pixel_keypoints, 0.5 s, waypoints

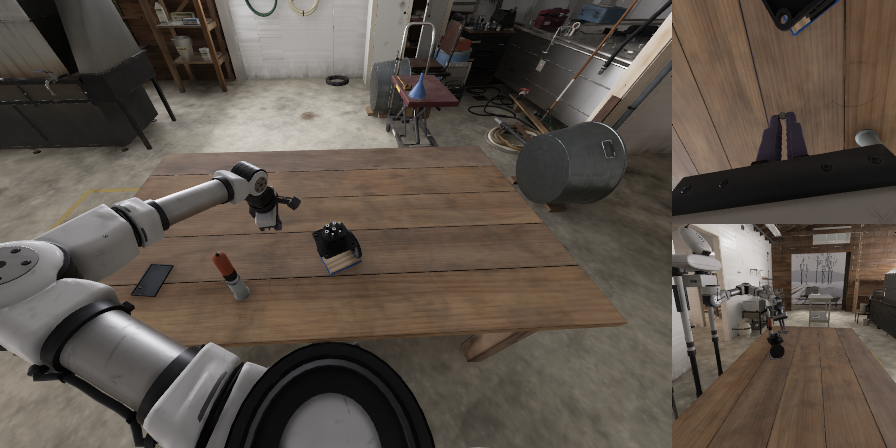R -179 2 737, 7 46 88, 11 88 -47, 8. Base. Camera 1472, 0 -67 -75

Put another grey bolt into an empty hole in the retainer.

R441464466466488458465497467
